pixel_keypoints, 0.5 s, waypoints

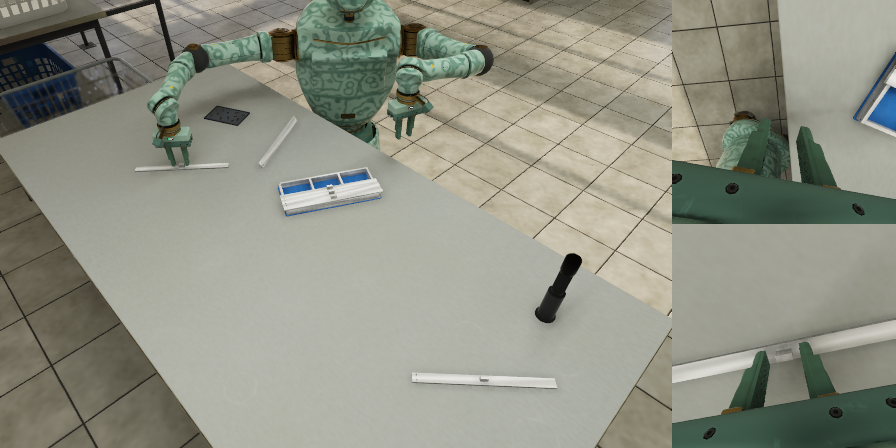R -519 -207 1560, 1 71 70, -100 5 -3, 34. L 219 -294 1520, 1 72 70, -90 30 -30, 30. Base. Camera 965, -1 -72 -70

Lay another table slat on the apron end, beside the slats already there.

R335361503353405503336406503 L570314500
